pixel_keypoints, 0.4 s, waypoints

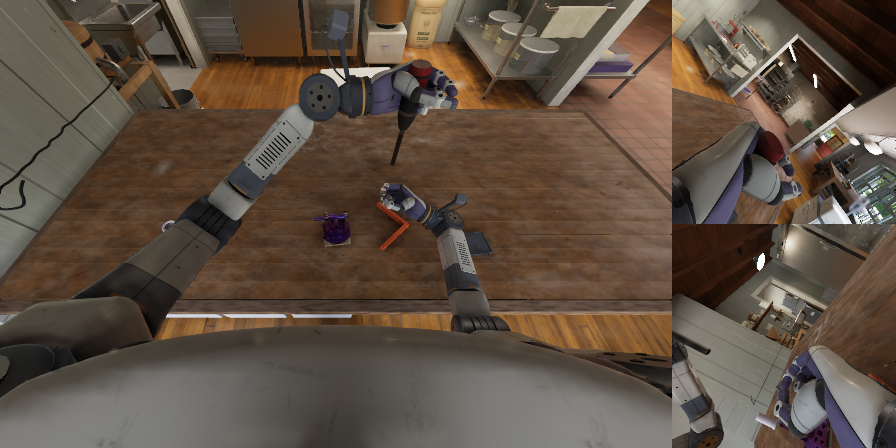R 130 -78 647, -93 7 -35, -25 -83 50, 0, tips 18 38 106, 19 51 108, 7 43 71, -10 40 63, -21 40 57. L 192 -214 365, 85 44 -28, -52 74 -42, 9, tips 16 -16 126, 20 -37 117, 6 -43 77, -10 -39 76, -22 -36 73. Base. Head 0 58. Camera 657, 0 -53 -85

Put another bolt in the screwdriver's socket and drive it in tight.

R576458503545463499542455500t500501500i500499500m500500500r500500500l500500500 L546313608598355603605345592t501498500i500500500m500499496r500498490l501497485 B500500500 E501500
